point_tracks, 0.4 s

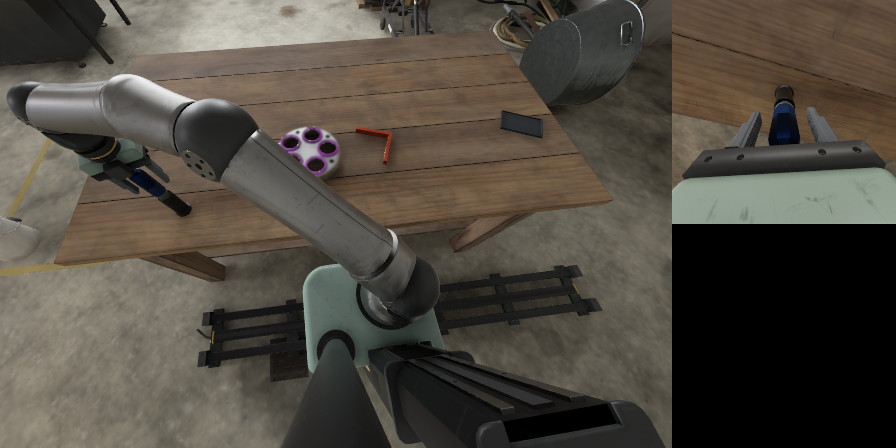R -485 -106 581, 0 39 92, 89 -42 18, 66. Base. Camera 631, 0 -40 -91
0: (104.5, 150.1, 0.471)
1: (130.8, 188.6, 0.574)
2: (165.3, 175.6, 0.589)
base: (0.000, 0.000, 0.000)

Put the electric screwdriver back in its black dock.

0: (84.4, 134.0, 0.431)
1: (116.5, 178.4, 0.534)
2: (153.9, 164.8, 0.550)
